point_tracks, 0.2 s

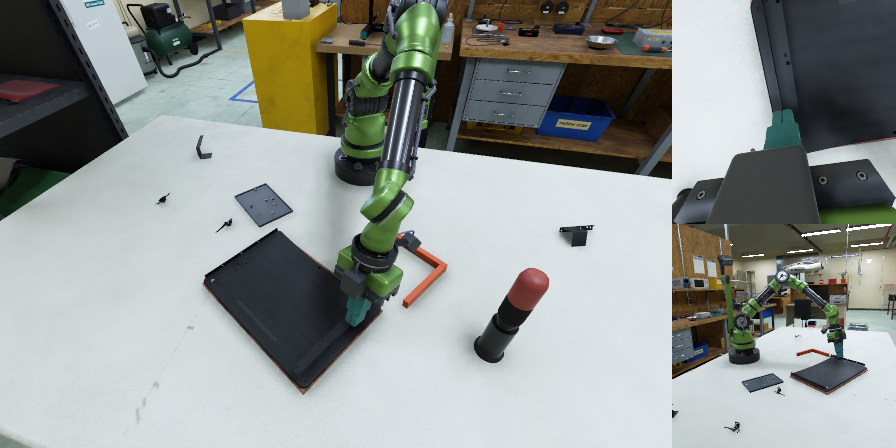R 34 157 557, -16 83 53, -72 -47 51, 0. Camera 542, -2 -73 -69
0: (370.0, 260.5, 0.493)
1: (359.3, 317.6, 0.552)
2: (350.6, 310.6, 0.562)

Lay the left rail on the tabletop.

0: (375.1, 264.3, 0.490)
1: (364.5, 322.0, 0.548)
2: (354.2, 313.7, 0.560)
